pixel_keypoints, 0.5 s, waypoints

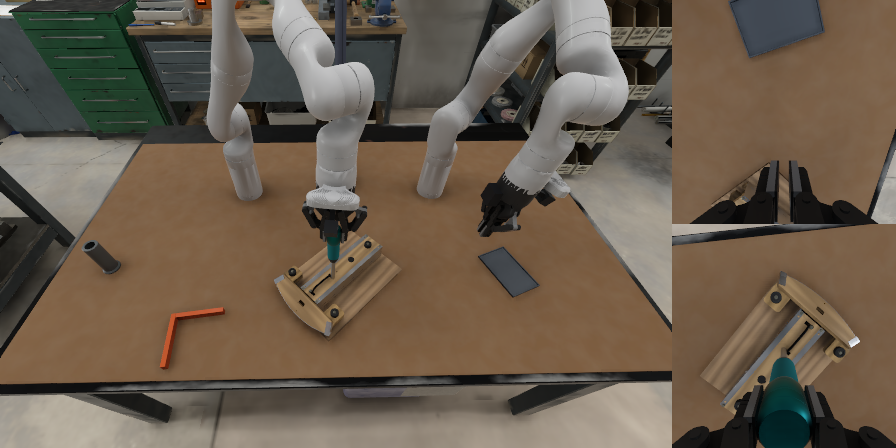R -5 19 670, -3 69 72, -100 -8 4, 34. L 352 6 708, -12 65 75, 8 76 -65, 8. Camera 772, 0 -65 -76

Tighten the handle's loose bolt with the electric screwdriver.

R499452509501514508493513507 L678446500655519481644487518
